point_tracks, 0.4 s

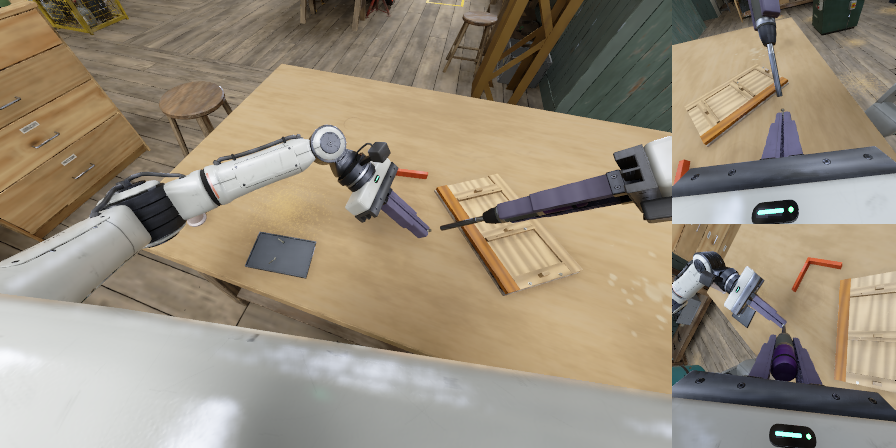R 278 -19 378, -57 22 79, 82 13 55, 29. L 177 12 505, 76 59 29, -41 77 -48, 2. Base. Camera 527, 0 -55 -84
0: (630.1, 184.9, 0.282)
1: (505.3, 208.5, 0.364)
2: (518.5, 213.5, 0.391)
10: (379.3, 193.3, 0.470)
11: (418.3, 233.0, 0.500)
12: (420.8, 224.8, 0.510)
base: (0.000, 0.000, 0.000)

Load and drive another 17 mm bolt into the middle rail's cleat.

0: (630.0, 184.6, 0.282)
1: (509.3, 209.7, 0.372)
2: (514.7, 211.8, 0.383)
10: (383.0, 192.2, 0.462)
11: (423.4, 231.8, 0.491)
12: (425.4, 224.1, 0.501)
